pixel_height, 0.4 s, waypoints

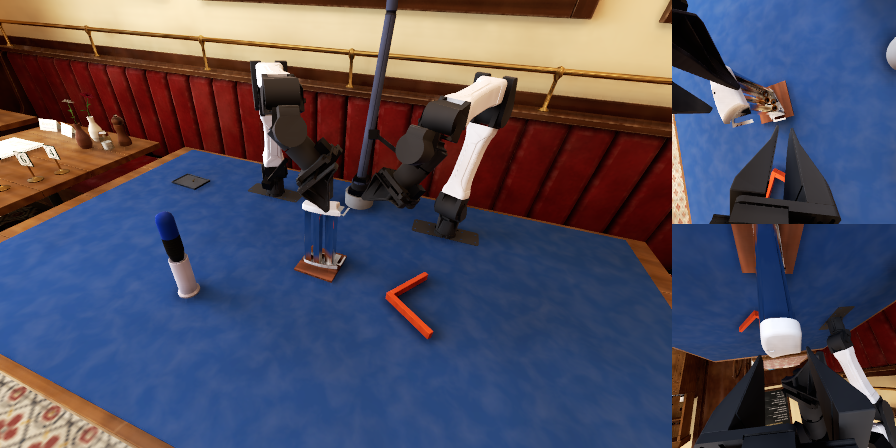R -8 363 597, 69 72 -8, 12 0 99, 56. L 91 370 640, -53 85 5, 69 40 60, 15. Camera 560, 2 58 81, 100 -4 0

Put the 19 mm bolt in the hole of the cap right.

R307188222499505501496 L367195191
